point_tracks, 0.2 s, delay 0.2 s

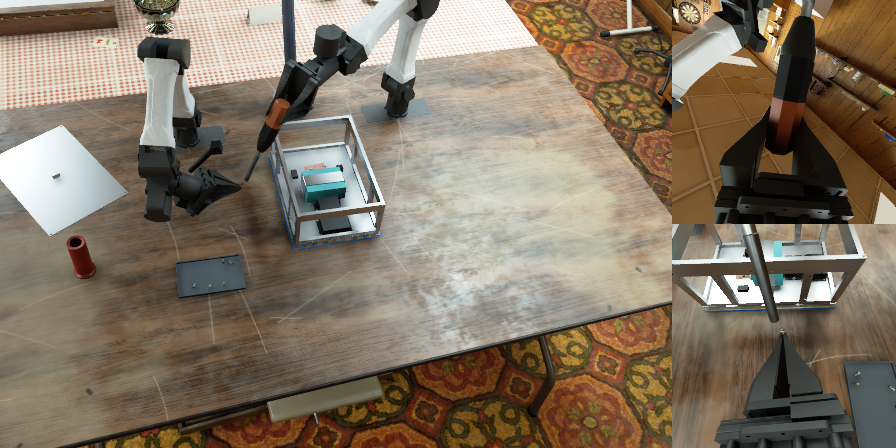R -232 -86 1589, 72 26 64, 35 65 -67, 2. L -131 -235 1492, -53 58 -62, 80 58 -13, 34. Camera 2071, 9 -62 -78
0: (191.1, 169.8, 1.512)
1: (234.1, 183.1, 1.596)
2: (236.5, 188.9, 1.582)
10: (305.5, 89.9, 1.565)
11: (284.8, 122.3, 1.488)
12: (265.4, 108.5, 1.495)

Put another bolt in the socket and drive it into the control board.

0: (192.9, 170.6, 1.521)
1: (235.9, 183.5, 1.604)
2: (238.0, 188.9, 1.591)
10: (304.9, 91.1, 1.566)
11: (282.4, 122.2, 1.489)
12: (266.6, 111.0, 1.495)
